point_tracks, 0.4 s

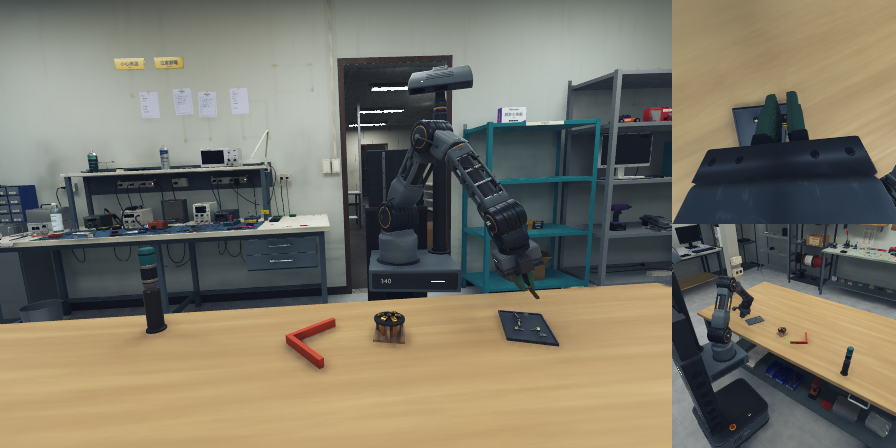R 478 149 829, 40 87 28, 91 -38 -14, 11. Base. Camera 369, -4 -99 -15
0: (511.2, 241.2, 0.796)
1: (517.0, 283.6, 0.831)
2: (529.0, 279.4, 0.827)
base: (0.000, 0.000, 0.000)

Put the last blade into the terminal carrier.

0: (494.9, 243.8, 0.784)
1: (508.9, 283.9, 0.819)
2: (520.6, 280.3, 0.807)
